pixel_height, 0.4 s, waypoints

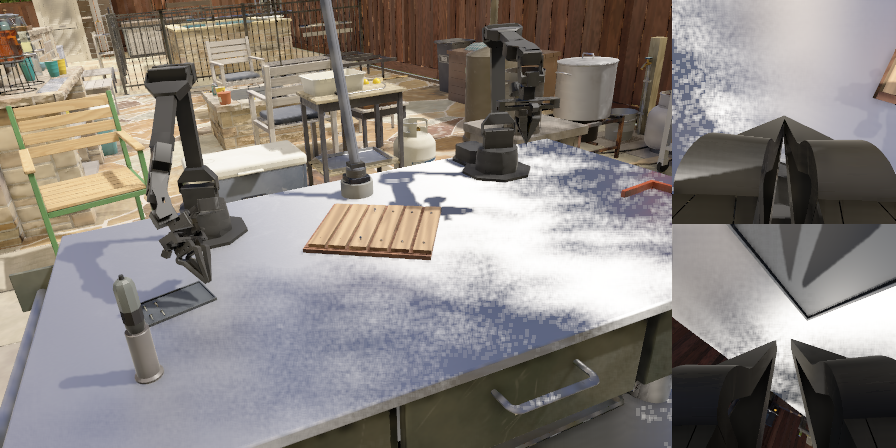R -307 513 918, 47 78 -41, 10 41 91, 13. L 468 386 1309, -1 100 -9, -100 0 7, 0. Camera 574, -3 41 91, 100 8 0

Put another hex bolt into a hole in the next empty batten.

R179284055522550483500 L524138187500500500500
